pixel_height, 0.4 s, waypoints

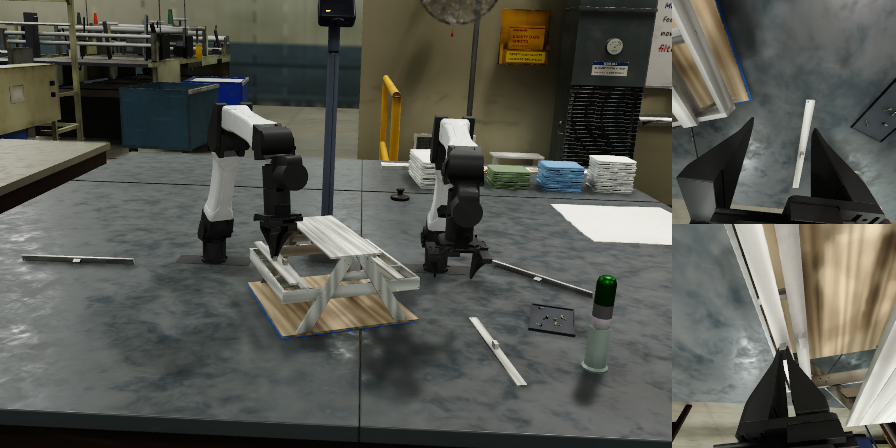R -124 458 1389, 6 98 -17, 94 0 35, 7. L 267 478 1344, 1 100 1, 100 -1 -5, 75. Camera 589, 1 27 96, 100 -3 0

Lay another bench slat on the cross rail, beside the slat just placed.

R274253126500500500493
